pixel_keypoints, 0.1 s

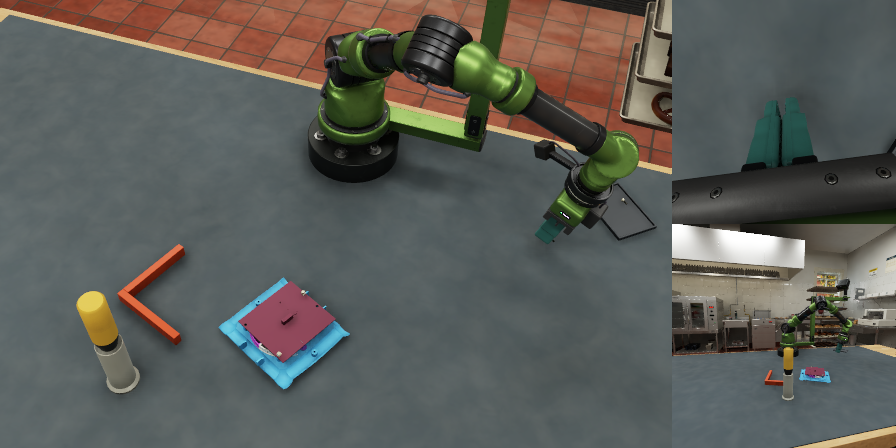R 353 12 1258, -21 51 83, 59 -61 53, 6. Camera 993, 0 -65 -76

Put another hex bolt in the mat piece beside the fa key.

R722473480681518492691509487
